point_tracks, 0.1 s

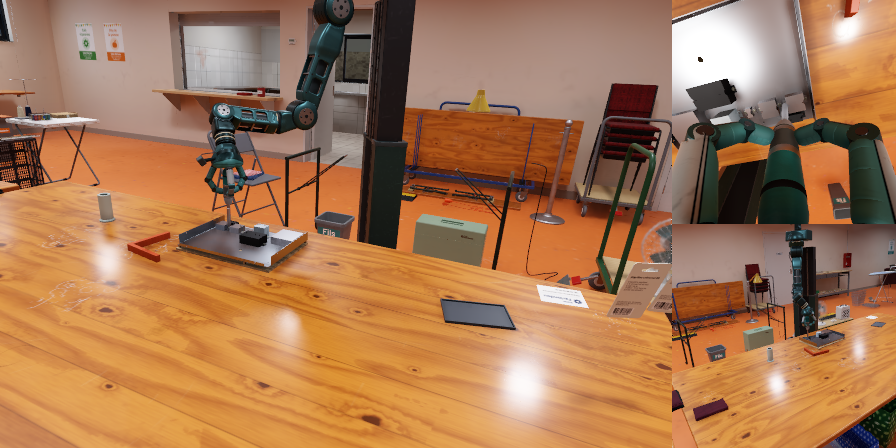R -332 -89 1295, -4 94 33, -38 -32 87, 24, tips 0 -21 135, 18 11 134, -16 10 134. Base. Camera 494, 5 -94 -34
0: (225.8, 155.9, 1.255)
1: (229.0, 196.3, 1.276)
2: (226.7, 192.6, 1.314)
3: (0.000, -0.021, 0.135)
4: (0.018, 0.011, 0.134)
5: (-0.016, 0.010, 0.134)
base: (0.000, 0.000, 0.000)

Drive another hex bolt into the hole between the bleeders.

0: (225.5, 155.5, 1.254)
1: (228.1, 195.3, 1.282)
2: (226.6, 192.9, 1.307)
3: (0.001, -0.009, 0.126)
4: (0.001, -0.004, 0.119)
5: (-0.005, 0.008, 0.127)
